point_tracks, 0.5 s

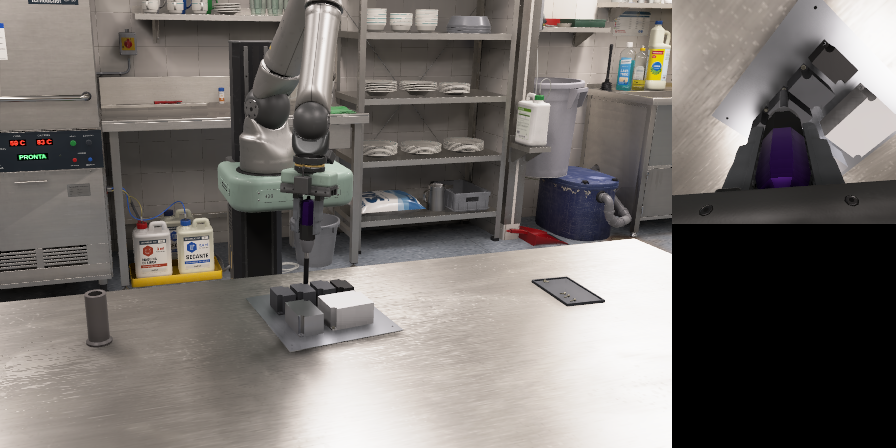R -60 8 1453, -4 98 20, 94 11 -34, 31. Base. Camera 595, 2 -96 -29
0: (308.6, 170.2, 1.429)
1: (295.5, 225.3, 1.462)
2: (317.6, 228.0, 1.445)
base: (0.000, 0.000, 0.000)

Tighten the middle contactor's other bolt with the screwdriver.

0: (308.3, 178.2, 1.430)
1: (301.9, 233.9, 1.458)
2: (310.6, 235.0, 1.451)
